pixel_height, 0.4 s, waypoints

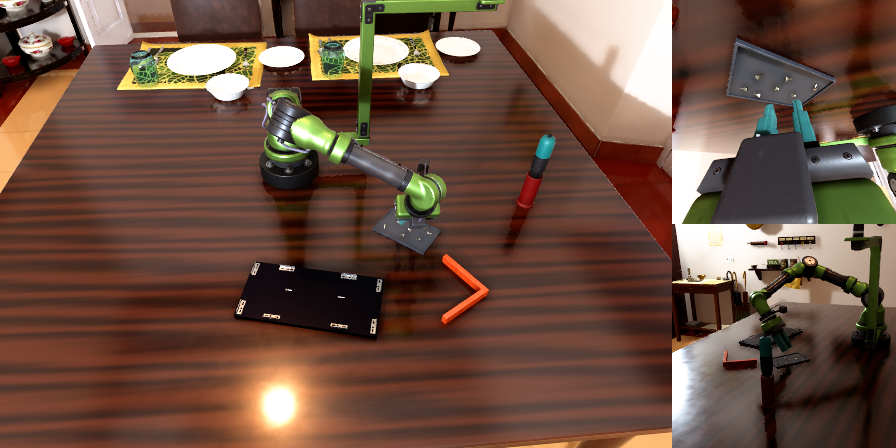R 178 808 842, -2 85 53, -100 0 -4, 25. Camera 865, 0 70 71, 100 0 0

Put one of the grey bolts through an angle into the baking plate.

R411218045514459503500
